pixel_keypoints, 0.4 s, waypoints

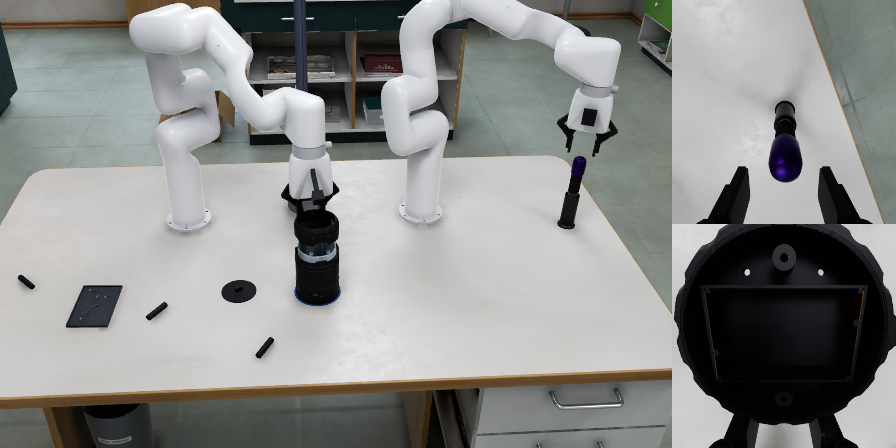R -60 -32 1712, 1 87 50, -97 12 -19, 40. L 649 -207 1878, -1 83 56, 93 21 -30, 56. Camera 1119, 0 -83 -56

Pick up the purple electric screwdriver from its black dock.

R473411500478477498470479502 L749351517757416516724407517
